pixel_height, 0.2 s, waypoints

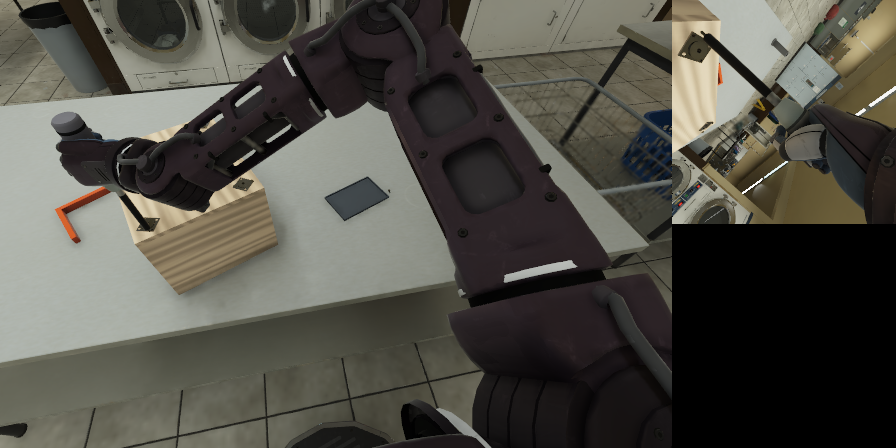R -335 285 373, -43 9 90, -89 13 -44, 0, tips 29 53 86, 16 30 59, 4 29 59, -7 26 55, -18 25 53. Base. Head -26 51. Camera 635, 0 78 62, 100 0 0

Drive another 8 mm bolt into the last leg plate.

R105141347500500500500t499502499i501509487m500509491r499510491l499508486 B500500500 E501500
